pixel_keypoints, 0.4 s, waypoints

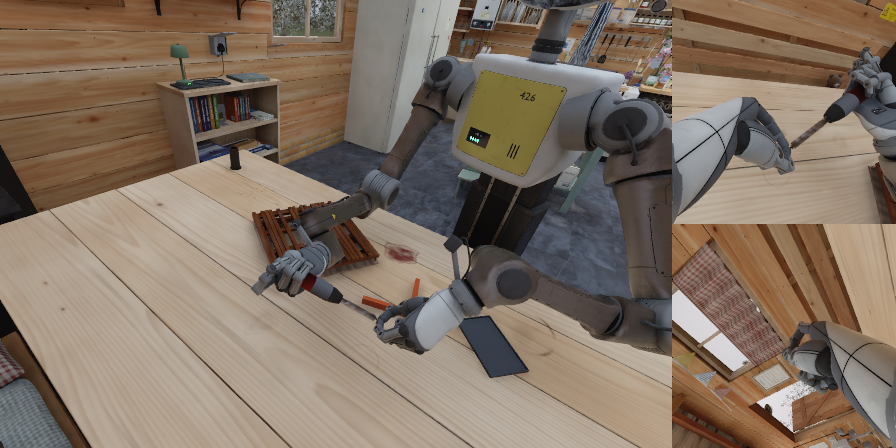R -76 52 493, 14 -38 -91, -60 70 -38, 0, tips 25 84 119, 26 83 97, 6 36 62, -12 32 59. L 84 187 580, -61 27 75, 54 -56 63, 0, tips 19 -45 123, 20 -56 123, 7 -49 67, -11 -47 60. Base. Camera 605, 9 -82 -57

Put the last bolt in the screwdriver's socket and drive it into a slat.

R454572499458537501448555497t503512490i500494499m500503498r500503497 L595643495545638499540654493t503492496i501508496m500500500r500500500 B500500500
